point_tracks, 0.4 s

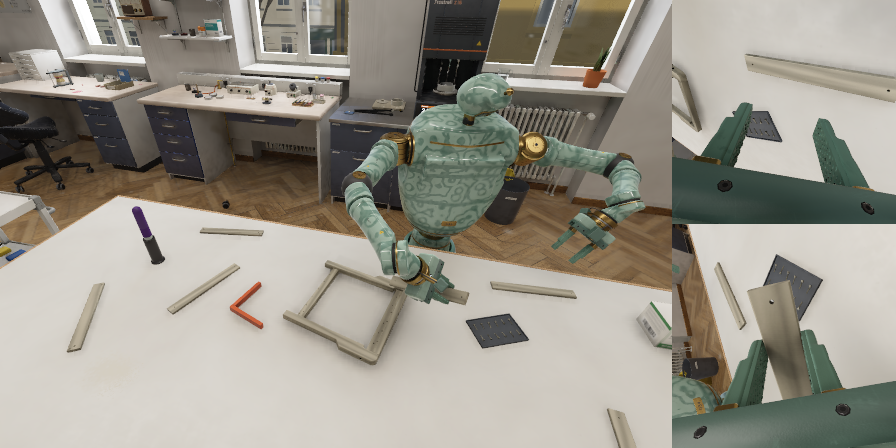R 286 178 833, 72 48 50, -42 87 -25, 33. L 728 91 1022, -57 73 38, 76 64 -8, 58. Base. Camera 823, 0 -81 -58
0: (417.7, 272.8, 0.774)
1: (448.5, 282.3, 0.840)
2: (441.8, 301.2, 0.826)
10: (597.0, 224.3, 0.976)
11: (573.7, 259.6, 1.019)
12: (553.8, 243.8, 1.025)
base: (0.000, 0.000, 0.000)

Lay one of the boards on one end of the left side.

0: (396.7, 278.8, 0.771)
1: (410.1, 299.8, 0.855)
2: (403.9, 313.2, 0.833)
10: (612.4, 219.8, 0.963)
11: (601.6, 255.5, 1.018)
12: (574.8, 245.7, 1.041)
